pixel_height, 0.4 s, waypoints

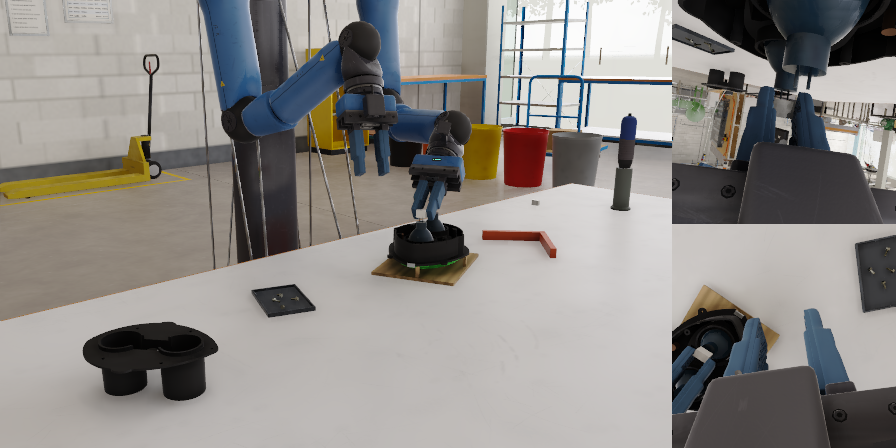R 58 183 1074, 7 92 -39, -94 -6 -33, 32. L 158 275 1144, -35 58 -73, 90 0 -43, 17. Base. Camera 389, 0 25 97, 100 1 0

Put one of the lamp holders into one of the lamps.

R371167207500501500500 L422210112500500500483 B500500500
